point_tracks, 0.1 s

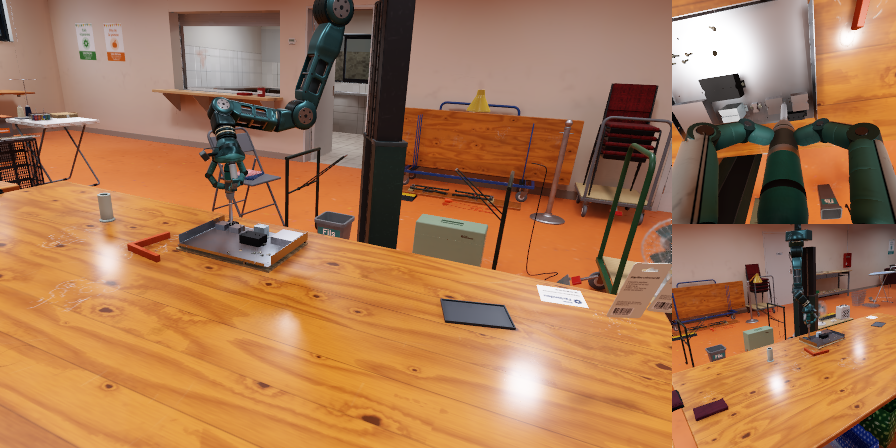R -325 -102 1282, -4 94 34, -47 -31 83, 24, tips 0 -21 135, 18 10 134, -17 10 134. Base. Camera 494, 5 -94 -34
0: (227.1, 150.5, 1.242)
1: (231.0, 191.4, 1.264)
2: (227.3, 187.9, 1.300)
3: (0.000, -0.021, 0.135)
4: (0.018, 0.010, 0.134)
5: (-0.017, 0.010, 0.134)
base: (0.000, 0.000, 0.000)

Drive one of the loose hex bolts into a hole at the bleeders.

0: (227.1, 152.6, 1.246)
1: (230.3, 192.7, 1.275)
2: (227.8, 190.2, 1.299)
3: (0.000, -0.009, 0.126)
4: (0.004, -0.007, 0.119)
5: (-0.008, 0.007, 0.128)
